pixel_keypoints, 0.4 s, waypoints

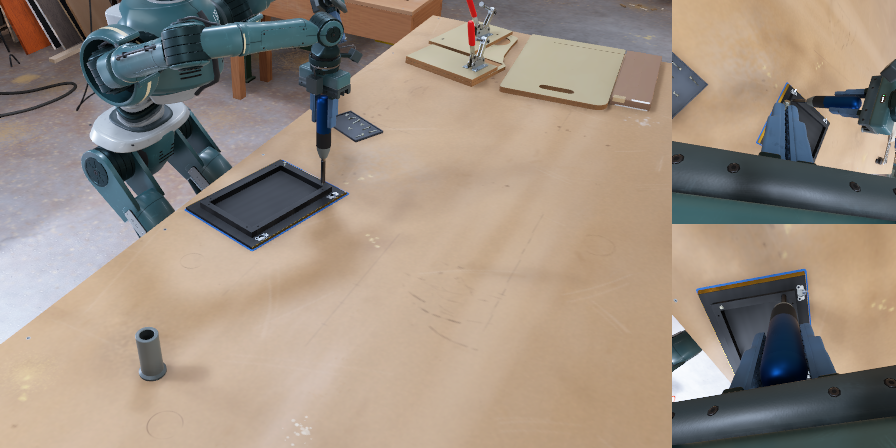R -28 -237 1717, -3 83 56, 78 37 -50, 35. L 11 -457 1867, 27 96 -10, -32 -1 -95, 2. Base. Camera 991, 2 -82 -58

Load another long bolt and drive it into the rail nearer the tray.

R488271502484343497490348507 L490161502500221491503224486 B500500500
